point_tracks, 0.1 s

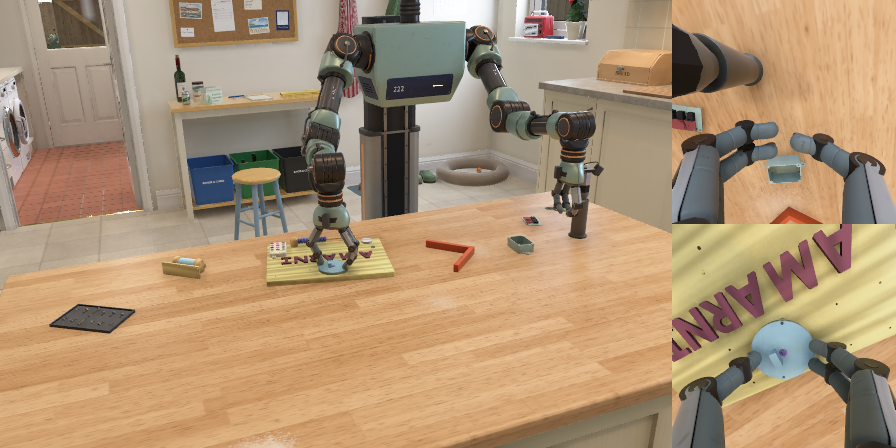R -7 90 1460, 4 94 34, 95 7 -31, 51, tips 0 -34 145, 12 35 147, -12 35 147. L 605 -25 1563, 4 94 35, 5 35 -94, 11, tips 0 15 130, 12 -14 131, -12 -14 130. Base. Camera 617, -4 -94 -34
0: (330.0, 213.5, 1.419)
1: (318.5, 258.5, 1.471)
2: (346.1, 261.1, 1.449)
3: (0.000, -0.034, 0.145)
4: (0.012, 0.035, 0.147)
5: (-0.012, 0.035, 0.147)
10: (570.4, 169.4, 1.521)
11: (568.2, 215.7, 1.549)
12: (563.2, 211.7, 1.578)
13: (0.000, 0.015, 0.130)
14: (0.012, -0.014, 0.131)
15: (-0.012, -0.014, 0.130)
base: (0.000, 0.000, 0.000)

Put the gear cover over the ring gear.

0: (330.3, 214.1, 1.420)
1: (320.3, 259.1, 1.471)
2: (344.7, 261.5, 1.451)
3: (0.000, -0.030, 0.144)
4: (0.012, 0.031, 0.147)
5: (-0.012, 0.031, 0.146)
10: (570.3, 169.5, 1.521)
11: (568.1, 215.7, 1.548)
12: (563.2, 211.8, 1.577)
15: (-0.012, -0.013, 0.131)
